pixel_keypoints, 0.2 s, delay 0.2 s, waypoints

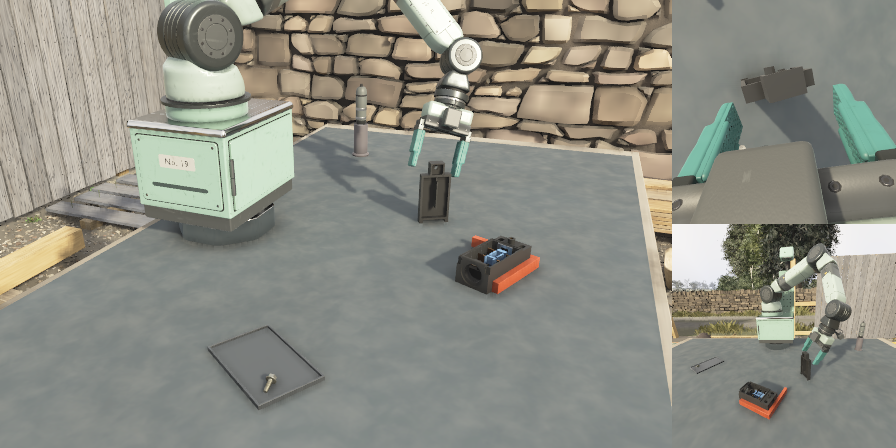R 202 -119 1184, -23 97 4, -96 -22 -17, 82. Camera 476, -1 -92 -40

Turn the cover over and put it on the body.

R587343551618416508569417513
